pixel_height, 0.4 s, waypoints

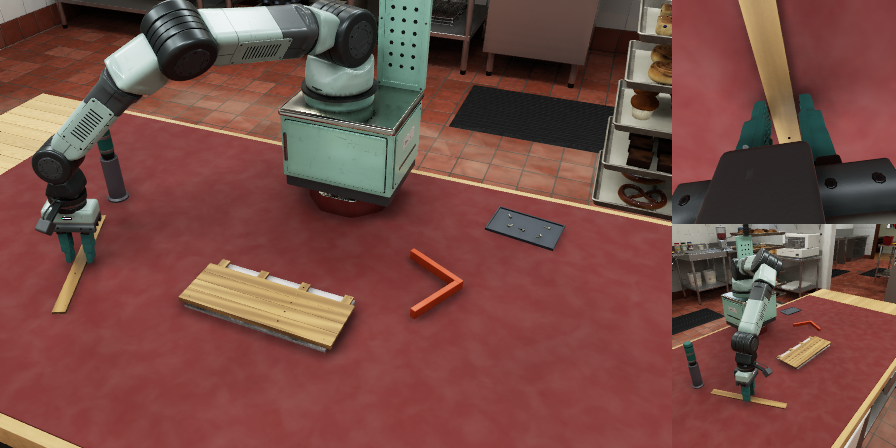R -521 790 993, -7 100 0, 100 7 5, 29. Camera 811, 0 59 81, 100 1 0

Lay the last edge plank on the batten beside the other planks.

R080257010500500500506
